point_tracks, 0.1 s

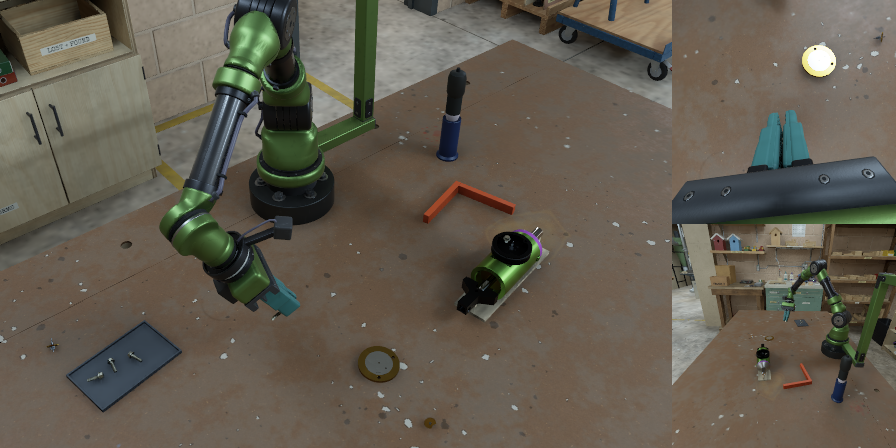R -74 116 1022, 52 51 68, 37 58 -72, 7. Camera 871, 0 -76 -65
0: (235.8, 262.8, 0.940)
1: (282.6, 295.1, 1.032)
2: (288.4, 307.2, 1.013)

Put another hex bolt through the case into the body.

0: (266.1, 262.1, 0.946)
1: (319.5, 291.9, 1.029)
2: (323.7, 300.8, 1.014)
